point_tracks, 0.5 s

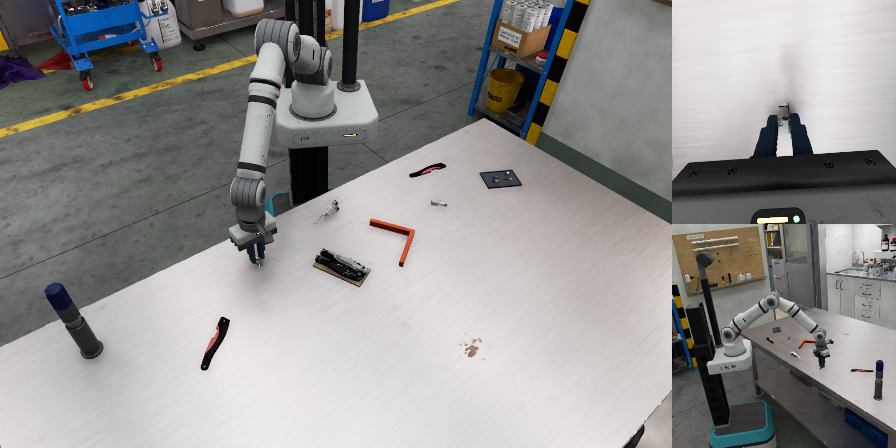R -210 85 1269, -2 71 70, -79 42 -45, 15. Base. Camera 979, 2 -71 -70
0: (251.3, 223.0, 1.184)
1: (261.5, 252.1, 1.276)
2: (250.2, 258.0, 1.261)
base: (0.000, 0.000, 0.000)

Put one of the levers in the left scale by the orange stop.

0: (269.5, 214.6, 1.149)
1: (277.2, 245.6, 1.240)
2: (268.1, 251.2, 1.225)
